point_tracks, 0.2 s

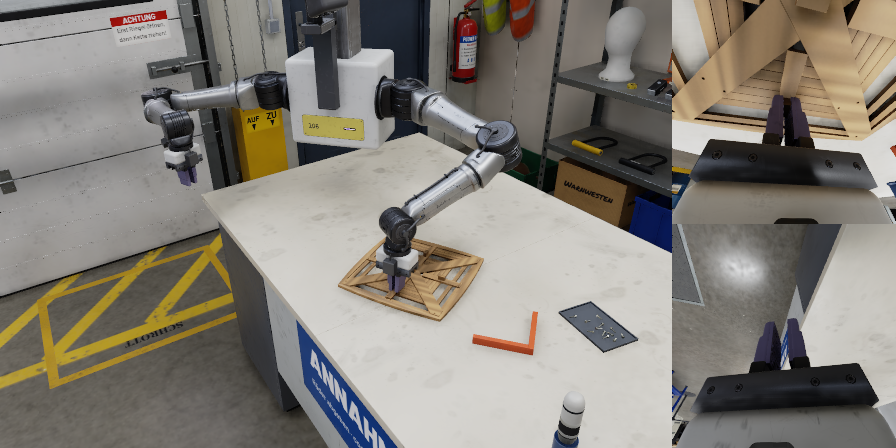R -440 -133 1657, 6 86 51, 60 -44 67, 13. L 157 155 1431, 4 87 48, 83 23 -50, 7. Base. Camera 896, -6 -86 -51
0: (179.2, 141.0, 1.596)
1: (183.2, 180.7, 1.646)
2: (191.7, 176.5, 1.668)
10: (396.3, 243.3, 1.373)
11: (400.5, 284.6, 1.425)
12: (391.3, 281.6, 1.438)
base: (0.000, 0.000, 0.000)

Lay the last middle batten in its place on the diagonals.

0: (179.1, 141.0, 1.596)
1: (183.2, 180.7, 1.646)
2: (191.7, 176.5, 1.668)
10: (395.8, 244.5, 1.373)
11: (399.2, 285.0, 1.428)
12: (392.3, 282.8, 1.438)
base: (0.000, 0.000, -0.001)
